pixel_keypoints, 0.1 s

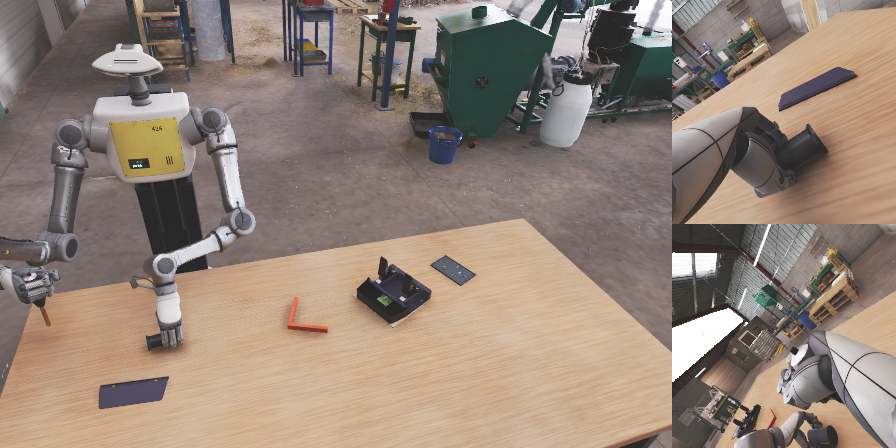R -726 138 1166, 90 -18 40, 43 54 -72, 0, tips 22 61 116, 21 38 77, 6 37 76, -9 33 70. L -525 359 1379, -11 82 56, -43 -54 72, 28, tips 15 -29 134, 25 -74 135, 6 -74 135, -12 -75 132. Base. Camera 1892, 4 -81 -58

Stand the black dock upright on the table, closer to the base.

R174591500227572500227579500t501508496i500509485m500509487r500510486 L328624495332659491333671499t503471489i498516495m499509497r500506498 B500500500
